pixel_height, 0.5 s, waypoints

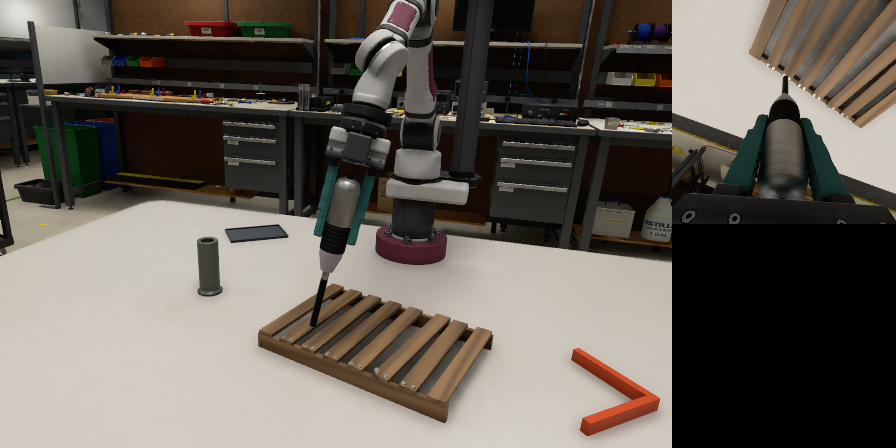R 8 220 642, -22 95 -22, 97 20 -12, 36. Camera 428, 1 31 95, 100 -3 0

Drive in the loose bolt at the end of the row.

R362236216495568485490
